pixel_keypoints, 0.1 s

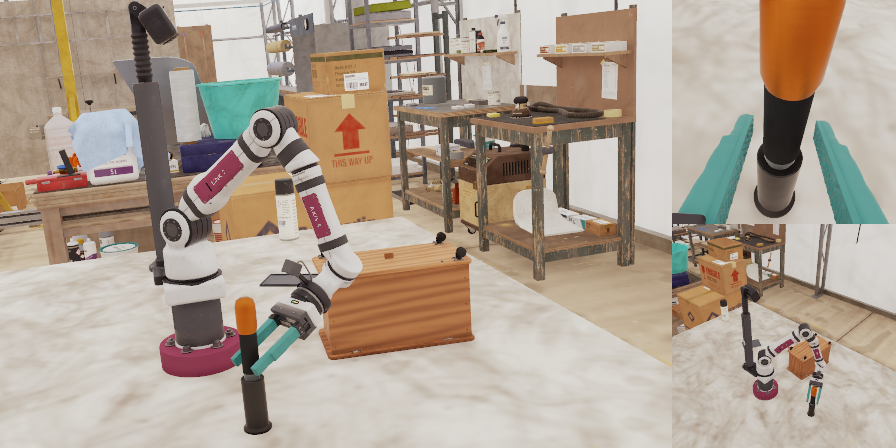R -143 228 1242, -64 62 -46, -66 -12 74, 48. Camera 608, -8 -97 -22

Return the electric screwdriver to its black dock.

R463627503428707503404692503
